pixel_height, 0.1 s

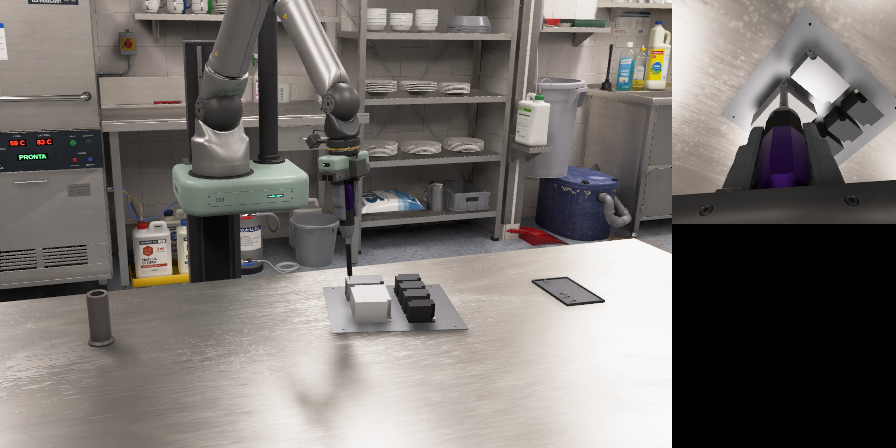R 29 384 1365, 7 100 -6, 63 0 77, 31. Base. Camera 595, 0 29 96, 100 -2 0

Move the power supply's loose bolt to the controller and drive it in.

R346211212500500500490
